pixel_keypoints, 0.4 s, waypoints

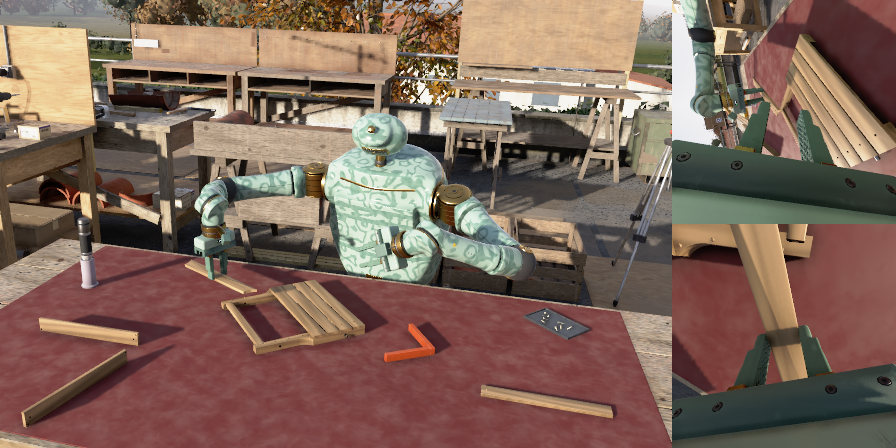R -344 141 1840, 1 93 36, -68 27 -68, 34. L 72 88 1686, -73 25 64, 23 97 -11, 32. Base. Camera 826, 3 -94 -33

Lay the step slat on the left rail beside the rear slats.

R418533450429589448415595455 L561532500
